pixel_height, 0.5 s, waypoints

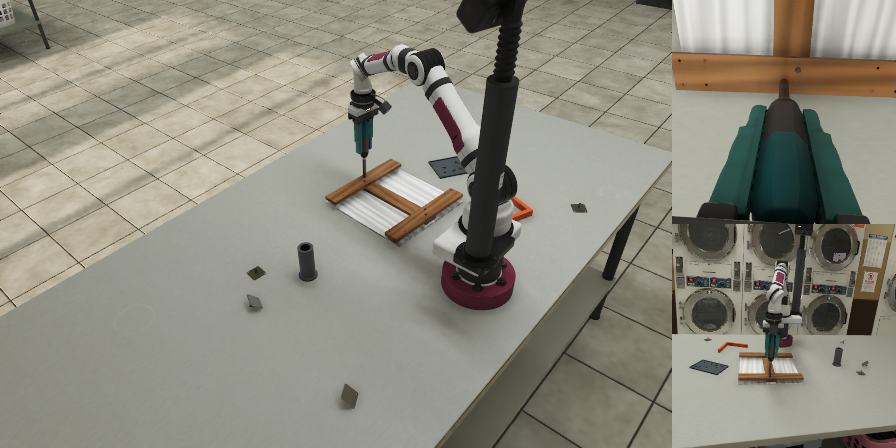R 41 842 1408, 0 100 0, -77 0 -64, 27. Camera 975, -3 62 78, 100 5 0

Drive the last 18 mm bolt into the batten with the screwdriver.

R362146136504500496473
